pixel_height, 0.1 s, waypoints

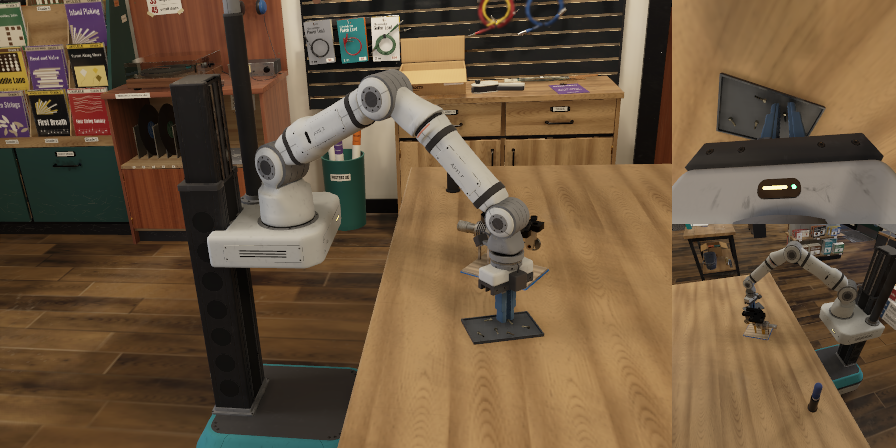R 309 741 1249, 1 100 0, 86 0 50, 11. Base. Camera 758, -3 38 93, 100 7 0

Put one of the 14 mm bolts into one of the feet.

R504314015500499500500 B500500500
